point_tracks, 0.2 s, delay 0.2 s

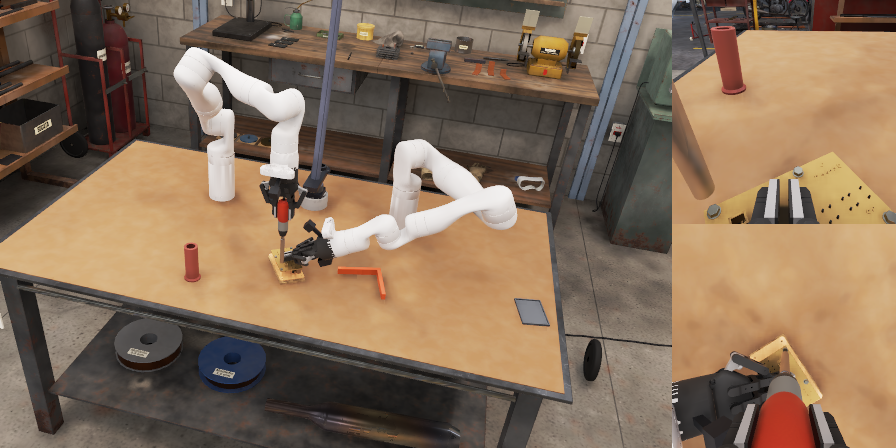R -146 -38 1734, -6 85 52, -97 -17 17, 34. L -140 96 1870, -93 23 30, 15 -50 85, 6. Camera 1125, 8 -85 -52
0: (283.2, 170.9, 1.671)
1: (291.8, 211.0, 1.729)
2: (273.2, 207.7, 1.739)
10: (325.3, 246.0, 1.834)
11: (289.5, 252.5, 1.881)
12: (287.7, 257.2, 1.859)

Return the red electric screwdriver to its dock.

0: (283.3, 169.5, 1.669)
1: (286.0, 208.6, 1.730)
2: (279.0, 207.4, 1.734)
10: (325.1, 247.0, 1.837)
11: (289.4, 253.3, 1.884)
12: (287.4, 258.4, 1.861)
